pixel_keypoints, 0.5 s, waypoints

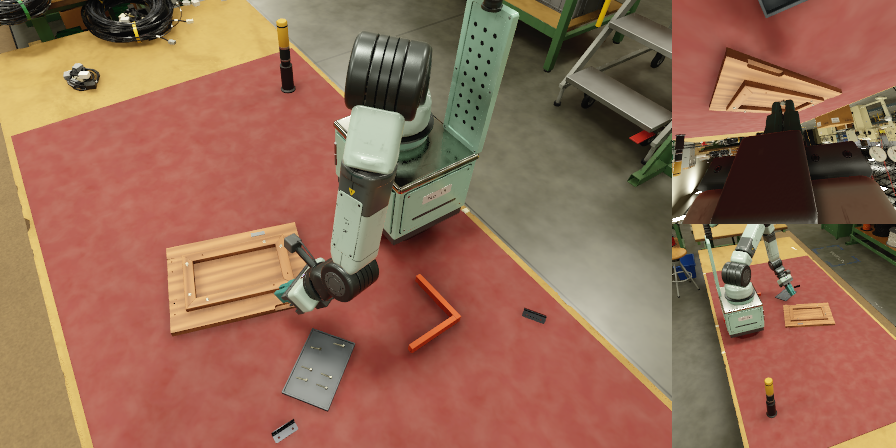R -102 138 991, -56 25 79, -50 65 -57, 6. Camera 1690, -1 -65 -76

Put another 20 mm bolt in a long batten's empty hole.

R401509545405550543398558548
